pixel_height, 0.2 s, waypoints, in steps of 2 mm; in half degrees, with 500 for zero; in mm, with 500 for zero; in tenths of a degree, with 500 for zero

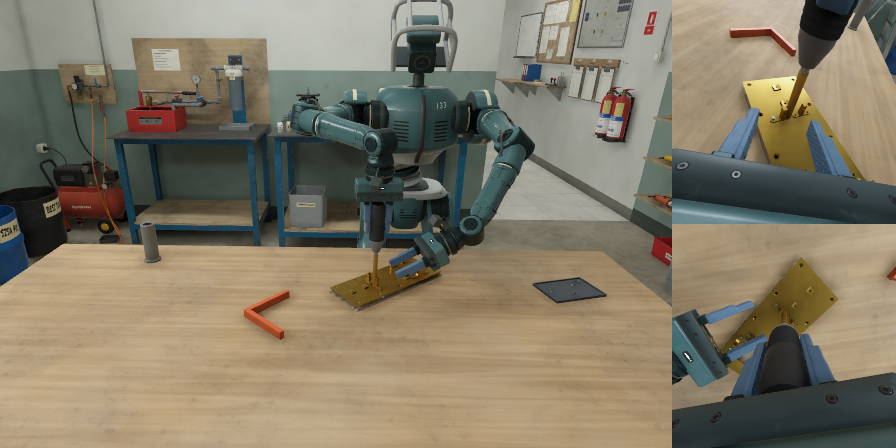R 102 407 1016, 0 100 -1, -100 -1 -6, 37. L 158 516 1014, -89 44 -12, -14 0 99, 56. Base. Camera 1347, 0 37 93, 100 0 0

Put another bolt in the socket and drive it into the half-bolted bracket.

R376228468502500500490 L397267415500500501500 B500500500
